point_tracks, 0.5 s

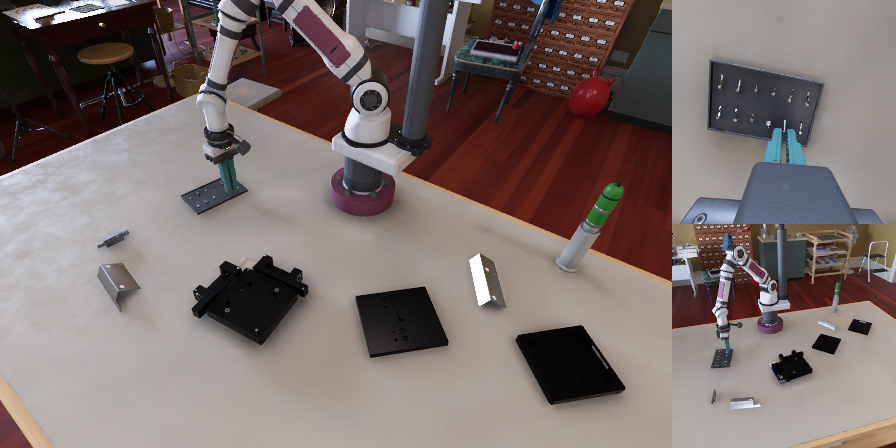R -278 -98 1019, -2 73 68, 67 -50 55, 6. Camera 652, 1 -73 -68
0: (221.6, 146.8, 0.938)
1: (225.9, 188.3, 1.012)
2: (233.9, 183.9, 1.027)

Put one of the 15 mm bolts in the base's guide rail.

0: (211.5, 146.3, 0.878)
1: (224.2, 187.5, 0.962)
2: (227.9, 182.1, 0.975)
